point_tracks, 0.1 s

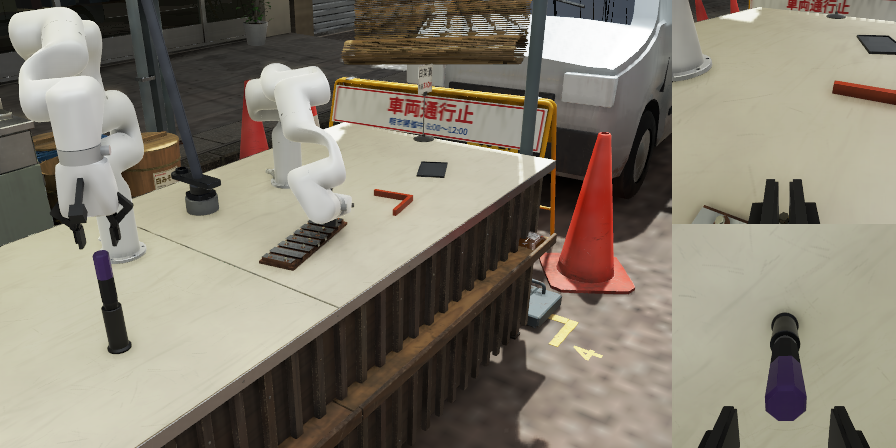R -455 20 1211, 3 91 41, -99 9 -11, 54. L 2 -57 1809, 15 -7 99, 99 3 -15, 6. Camera 757, -3 -91 -41
0: (84.1, 174.2, 1.162)
1: (116.3, 231.8, 1.216)
2: (76.4, 235.3, 1.207)
10: (328.9, 205.0, 1.691)
11: (340.2, 203.2, 1.807)
12: (331.1, 203.0, 1.811)

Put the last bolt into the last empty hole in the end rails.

0: (84.1, 174.3, 1.162)
1: (116.3, 231.8, 1.216)
2: (76.4, 235.3, 1.207)
10: (328.6, 207.6, 1.692)
11: (339.2, 205.7, 1.809)
12: (332.3, 205.5, 1.812)
